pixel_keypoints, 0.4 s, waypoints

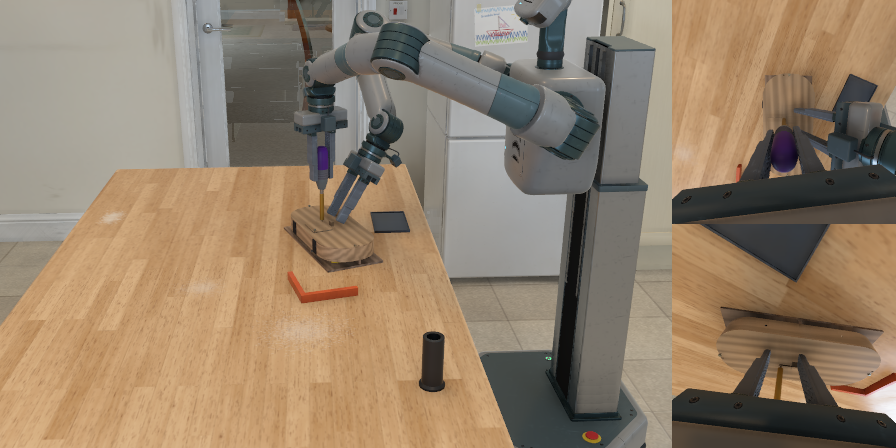R 3 -25 2084, -49 87 11, 39 33 -86, 50. L -37 -126 2032, 0 93 37, 85 -19 50, 34. Base. Camera 1562, -1 -93 -36

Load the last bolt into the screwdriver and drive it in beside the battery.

R523424500496479499504491502 L484359501492425500477429502 B500500500
